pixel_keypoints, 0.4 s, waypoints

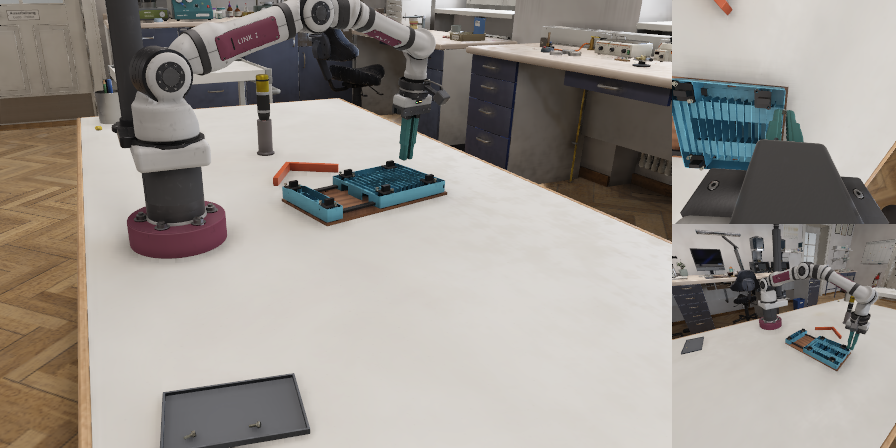R 162 -161 1358, -6 89 46, 82 -22 53, 6. Camera 1186, 0 -93 -38

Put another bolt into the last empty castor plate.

R566322491556400493563398490
